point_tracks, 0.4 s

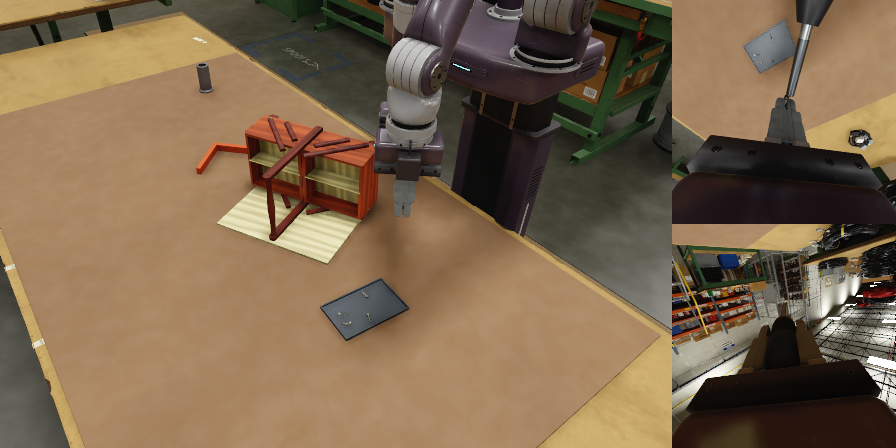R 120 -123 926, -9 73 -67, 100 6 -7, 34. L 104 -28 824, 0 77 64, 99 6 -8, 2. Base. Camera 802, 0 -77 -64
0: (404.1, 112.0, 1.007)
1: (388.4, 152.1, 0.928)
2: (419.5, 153.6, 0.924)
10: (408.6, 137.4, 0.747)
11: (408.7, 205.3, 0.823)
12: (394.7, 204.4, 0.825)
base: (0.000, 0.000, 0.000)

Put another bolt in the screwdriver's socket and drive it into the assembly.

0: (404.3, 112.7, 1.003)
1: (397.7, 153.3, 0.923)
2: (409.2, 153.9, 0.922)
10: (409.9, 138.1, 0.746)
11: (409.7, 205.1, 0.823)
12: (396.8, 204.3, 0.825)
